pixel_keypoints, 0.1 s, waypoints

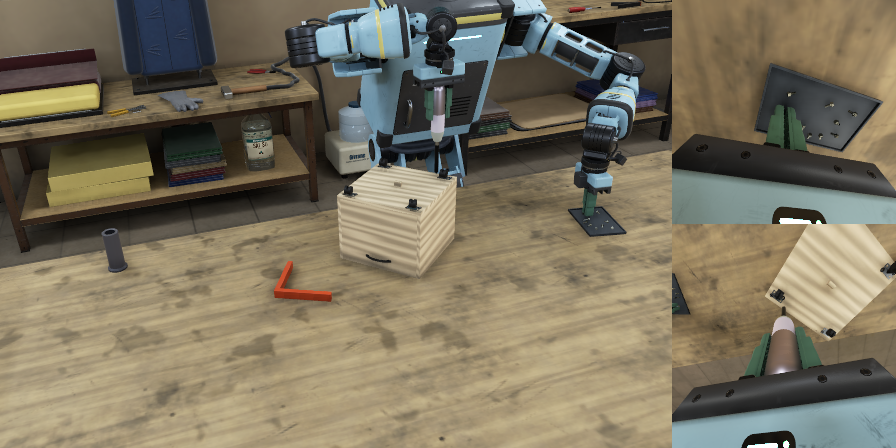R 244 -264 1594, 4 88 46, -95 18 -25, 32. L 680 -37 1797, 4 88 47, 15 46 -87, 3. Base. Camera 1622, -5 -88 -47

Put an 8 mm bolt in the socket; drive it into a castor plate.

R601263501604336499596337504 L755417500751482498746474502 B500499500
